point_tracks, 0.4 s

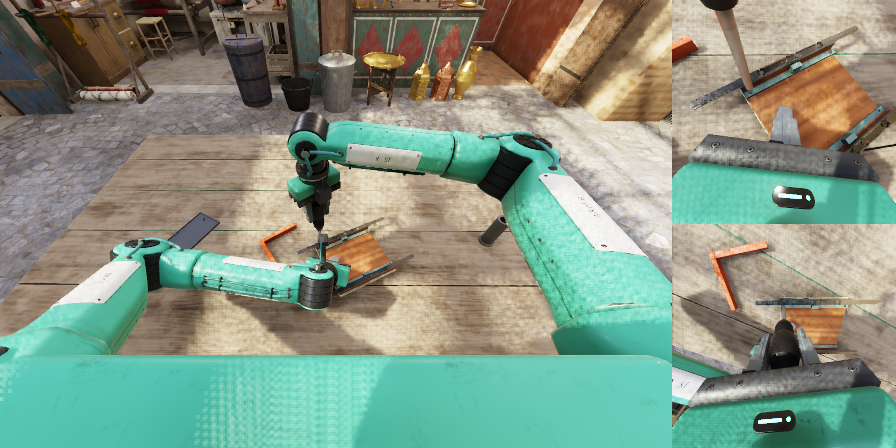R -47 -27 594, 1 63 78, 81 -46 36, 37. L -4 110 697, 18 -12 98, 97 20 -16, 0. Base. Head 0 52. Camera 649, 0 -61 -79
0: (312.7, 175.2, 0.500)
1: (307.0, 217.4, 0.583)
2: (325.9, 207.4, 0.604)
10: (324.6, 273.0, 0.580)
11: (337.0, 260.6, 0.695)
12: (330.5, 259.1, 0.698)
base: (0.000, 0.000, 0.000)
head: (0.000, 0.908)

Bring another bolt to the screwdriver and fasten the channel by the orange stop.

0: (312.2, 176.4, 0.503)
1: (308.2, 217.4, 0.588)
2: (323.9, 209.1, 0.605)
10: (324.4, 273.6, 0.584)
11: (336.6, 261.6, 0.699)
12: (330.2, 260.0, 0.703)
head: (0.002, 0.908)
